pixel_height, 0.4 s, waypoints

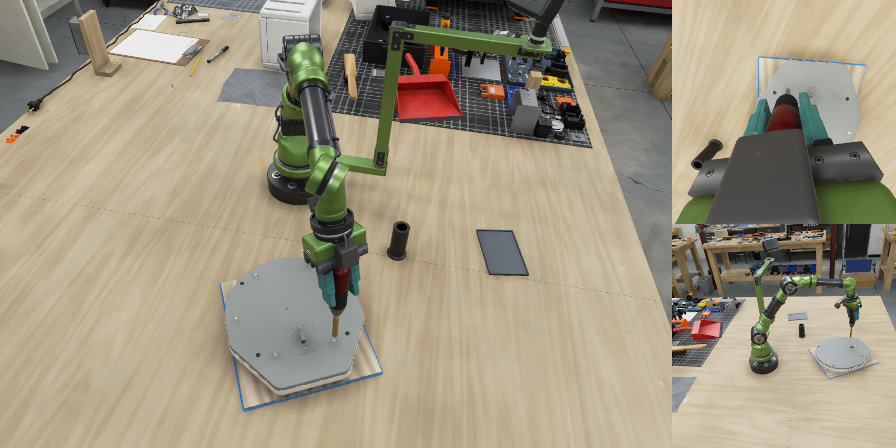R 39 679 522, 14 97 -22, -85 1 -53, 37. Camera 896, 3 70 71, 100 -5 0

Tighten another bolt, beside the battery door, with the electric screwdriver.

R340291214500500500490
